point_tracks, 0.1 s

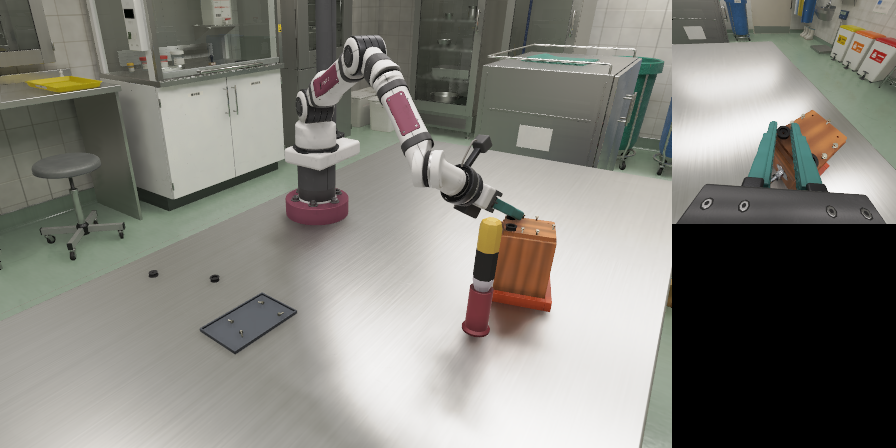R 335 -24 913, 76 27 59, 48 37 -79, 19. Camera 530, 0 -90 -43
0: (472.9, 191.3, 0.843)
1: (502.2, 207.0, 0.929)
2: (518.0, 214.1, 0.898)

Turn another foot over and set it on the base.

0: (472.8, 191.6, 0.843)
1: (499.4, 206.0, 0.935)
2: (520.8, 215.7, 0.893)
